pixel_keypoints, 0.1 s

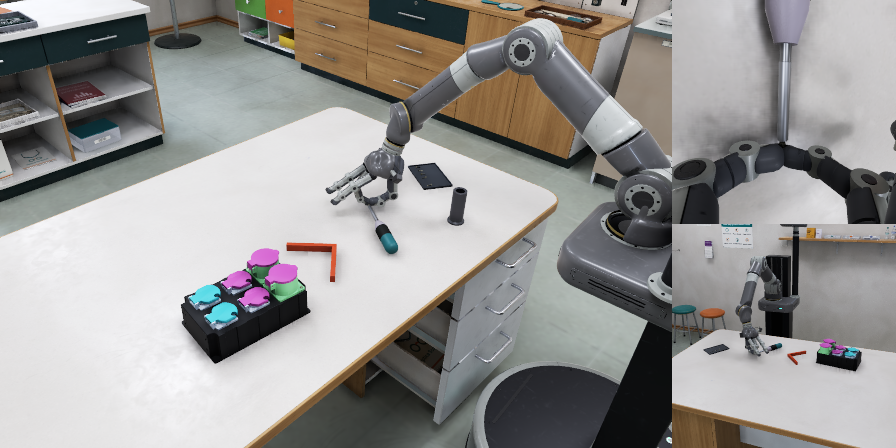R 92 -59 1652, -35 82 46, -91 -17 -38, 0, tips 0 -11 157, 30 112 167, 0 6 160, -30 114 166. Base. Camera 915, 1 -82 -57

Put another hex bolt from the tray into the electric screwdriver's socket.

R546413502534467502527465502t500501499i500500501m500498499r500504497 B500500500
